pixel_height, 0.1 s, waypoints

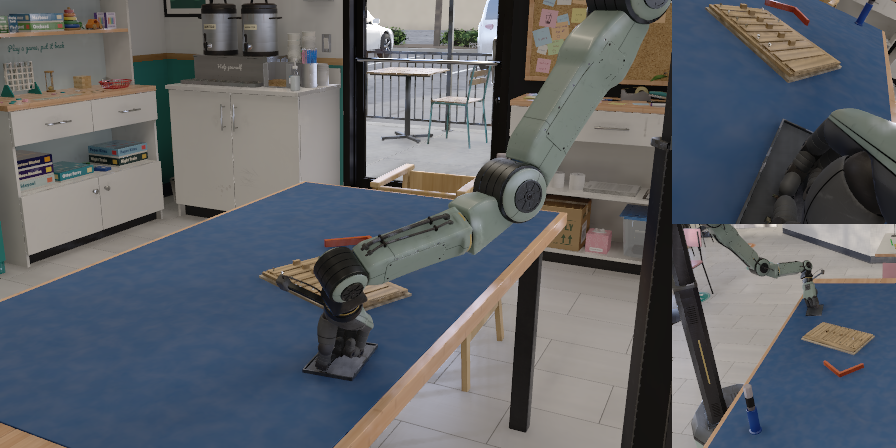R -19 635 1248, -25 97 4, 40 6 91, 0, tips 22 46 128, 25 66 130, 8 53 85, -13 49 75. Base. Camera 637, 0 28 96, 100 1 0

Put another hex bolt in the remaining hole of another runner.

R327361010t500502499i500498500m500500501r500500499 B500500500
